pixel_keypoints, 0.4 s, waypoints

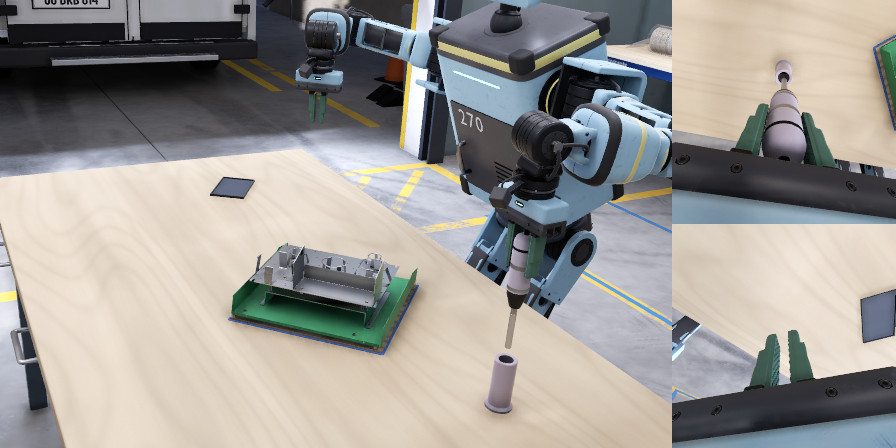R -48 -269 1951, -7 92 38, -98 -13 15, 12. L 295 63 1219, -5 91 40, -46 -37 80, 36. Base. Camera 1546, 6 -92 -39

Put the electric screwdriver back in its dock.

R483271500 L692497517676594505684603529
